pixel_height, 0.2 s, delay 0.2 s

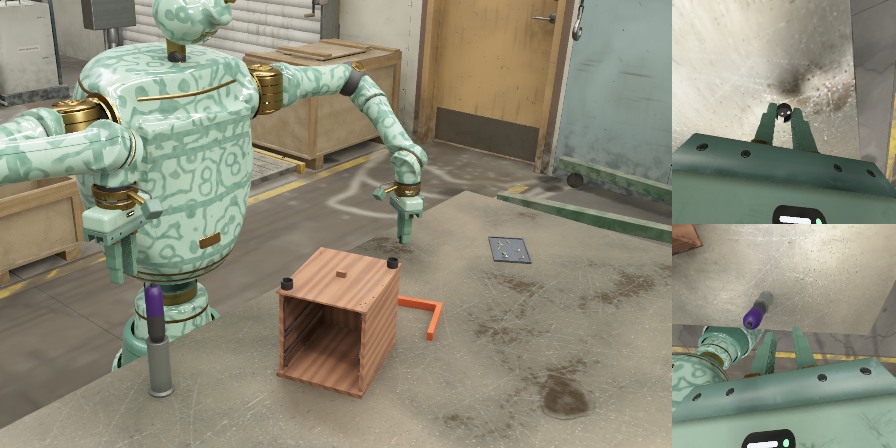R -331 541 1024, 0 100 0, -38 -1 -92, 24. L 198 764 1682, 0 100 -1, -29 1 96, 21. Base. Camera 809, 1 40 92, 100 -3 0

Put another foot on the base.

R122271268500500500500 L394224102500452500479 B500500500
